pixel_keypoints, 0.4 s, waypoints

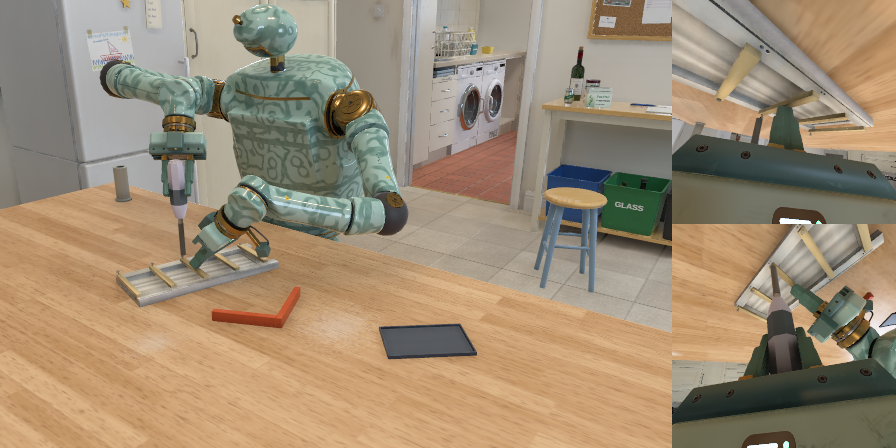R -331 -70 1224, 3 98 -21, 100 -1 7, 33. L -291 79 1230, -62 61 49, -38 31 -87, 0. Base. Camera 1286, 1 -94 -33

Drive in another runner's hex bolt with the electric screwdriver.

R342367500331448502351448501 L392505500358559500364554500 B500501500
